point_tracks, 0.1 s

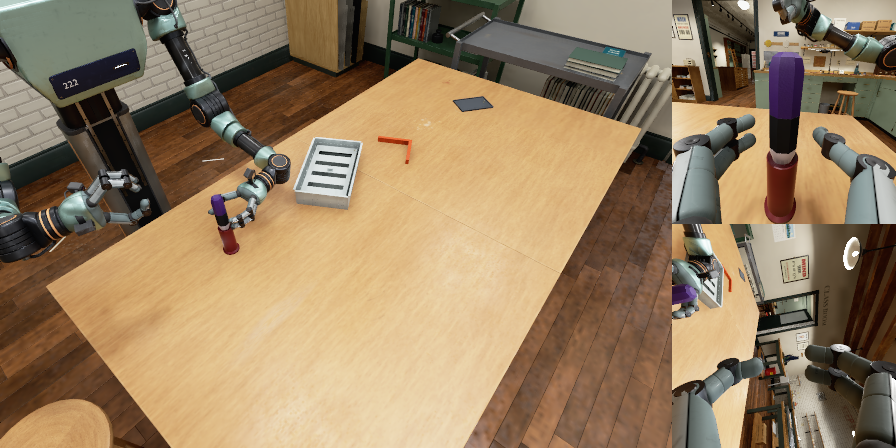R -384 -64 776, 88 -38 30, 2 -59 -81, 40, tips 0 -29 129, 12 28 131, -12 28 131. L -306 -21 1060, -56 63 -54, -82 -40 40, 63, tips 0 41 146, 12 -39 146, -12 -39 146. Base. Camera 877, -1 -69 -72
0: (79.3, 213.6, 0.740)
1: (149.0, 200.8, 0.800)
2: (137.6, 181.2, 0.752)
3: (0.000, -0.029, 0.129)
4: (0.012, 0.028, 0.131)
5: (-0.012, 0.028, 0.131)
10: (253.0, 189.8, 1.125)
11: (212.7, 209.4, 1.077)
12: (234.1, 221.2, 1.044)
13: (0.000, 0.041, 0.146)
14: (0.012, -0.039, 0.146)
15: (-0.012, -0.039, 0.146)
base: (0.000, 0.000, 0.000)

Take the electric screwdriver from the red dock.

0: (79.2, 213.6, 0.740)
1: (149.0, 201.0, 0.800)
2: (137.6, 181.2, 0.751)
4: (0.012, 0.028, 0.130)
10: (252.8, 190.3, 1.125)
11: (212.5, 209.9, 1.077)
12: (234.0, 221.8, 1.043)
14: (0.012, -0.040, 0.146)
15: (-0.012, -0.040, 0.146)
